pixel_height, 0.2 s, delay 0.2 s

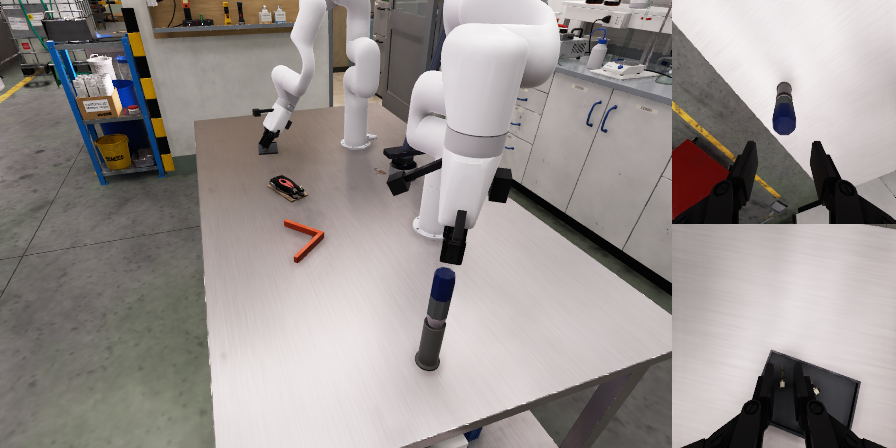R -283 599 1483, -51 81 -29, -50 0 87, 19. L 180 349 475, 0 100 0, 29 0 96, 54. Camera 645, 0 56 83, 100 0 0

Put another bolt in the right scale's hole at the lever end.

R265143036500500500500 L453238296
